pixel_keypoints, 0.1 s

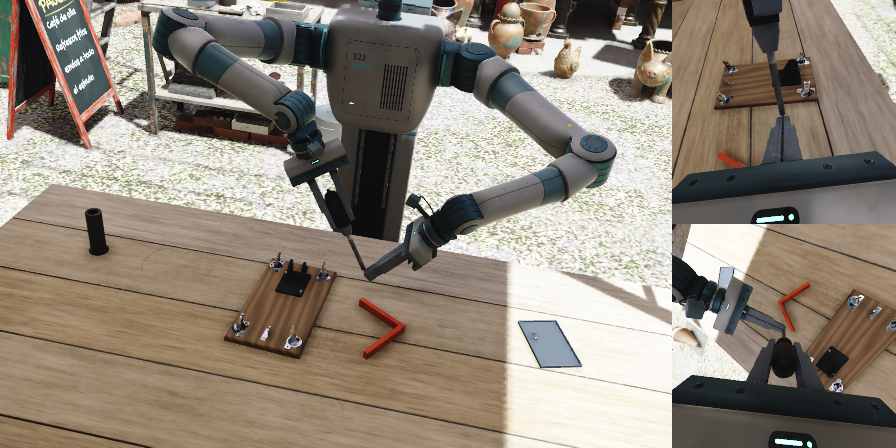R 11 -13 1391, 37 82 43, -92 40 4, 33. L 80 113 1456, -71 51 48, 19 -52 83, 1. Base. Camera 982, 8 -84 -54

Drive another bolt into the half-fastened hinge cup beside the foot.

R483419499513484499495495499 L574533500534569498533575502 B500500500
